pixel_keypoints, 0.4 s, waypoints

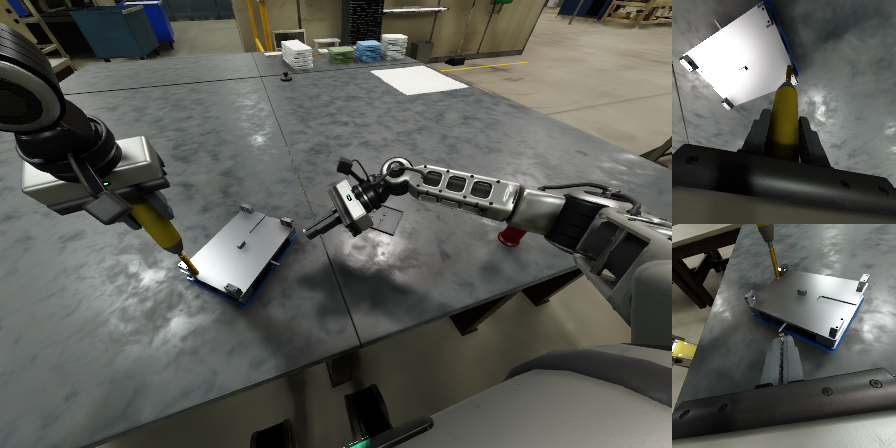R -52 16 496, -84 53 16, -32 -70 65, 2. L -283 -12 356, -14 47 87, -88 35 -33, 34. Base. Head -18 47. Camera 457, 0 -68 -73

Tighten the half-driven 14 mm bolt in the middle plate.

R522464500476513504473506496 L253403495306488512321482481 B500500500 E500500
